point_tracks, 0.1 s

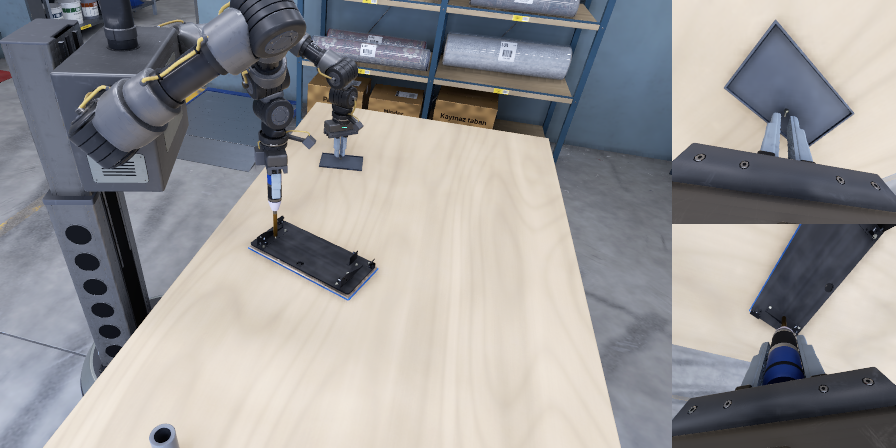R -152 -88 1197, -6 81 59, 26 58 -77, 35. L 13 -250 1689, -5 81 59, -90 22 -38, 11. Base. Camera 1575, 6 -81 -59
0: (272.8, 144.2, 1.127)
1: (272.0, 182.0, 1.219)
2: (275.5, 193.7, 1.176)
10: (340.7, 119.8, 1.619)
11: (334.6, 152.5, 1.683)
12: (342.6, 151.0, 1.695)
base: (0.000, 0.000, 0.000)

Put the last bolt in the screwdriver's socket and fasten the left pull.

0: (272.8, 143.8, 1.126)
1: (272.3, 182.7, 1.214)
2: (275.2, 192.3, 1.179)
10: (340.2, 121.6, 1.622)
11: (334.2, 154.2, 1.686)
12: (342.1, 152.7, 1.699)
